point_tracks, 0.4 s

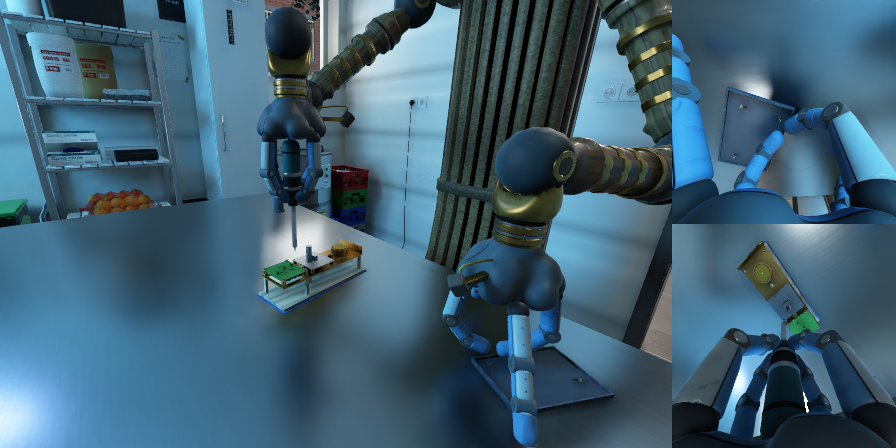R -87 -63 628, -1 95 31, -61 24 -76, 24, tips 0 -21 178, 20 1 178, -1 23 178, -23 -1 178. L 236 192 466, -2 95 32, -97 -9 23, 8, tips 0 14 163, 146 0 158, 0 -14 163, -146 0 157. Base. Camera 345, 1 -95 -32
0: (290.3, 130.4, 0.591)
1: (299.8, 190.3, 0.645)
2: (284.2, 193.8, 0.612)
3: (0.000, -0.021, 0.178)
4: (0.020, 0.001, 0.178)
5: (-0.001, 0.023, 0.178)
6: (-0.023, -0.001, 0.178)
10: (506.6, 279.7, 0.428)
11: (481.3, 348.8, 0.469)
12: (501.4, 352.2, 0.463)
13: (0.000, 0.014, 0.163)
14: (0.146, 0.000, 0.158)
15: (0.000, -0.014, 0.163)
16: (-0.146, 0.000, 0.157)
base: (0.000, 0.000, 0.000)

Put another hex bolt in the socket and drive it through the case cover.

0: (289.7, 140.9, 0.595)
1: (296.7, 200.2, 0.644)
2: (286.4, 202.8, 0.621)
3: (0.003, 0.006, 0.160)
4: (-0.020, 0.000, 0.147)
5: (0.000, -0.016, 0.149)
6: (0.015, 0.001, 0.150)
10: (506.7, 279.7, 0.428)
11: (481.3, 348.8, 0.469)
12: (501.7, 352.3, 0.463)
